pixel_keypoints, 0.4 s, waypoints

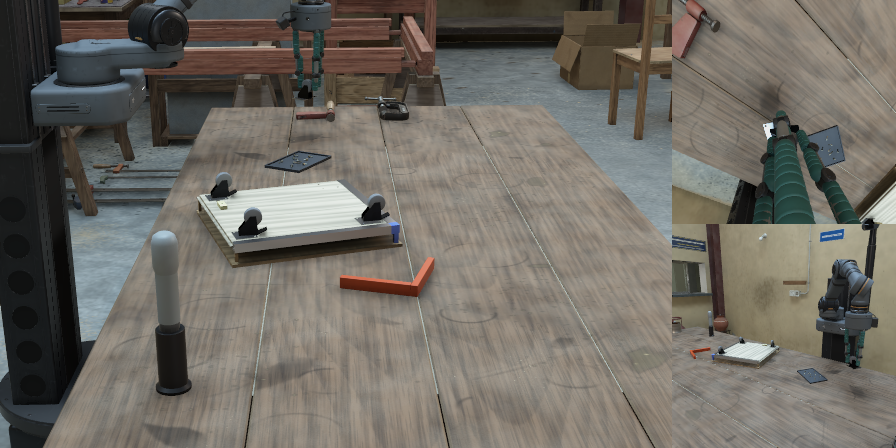R -62 -357 2547, 0 94 33, 99 5 -14, 37. Base. Camera 649, -1 -94 -33

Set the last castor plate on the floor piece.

R474218500465288500484289500 B500456500
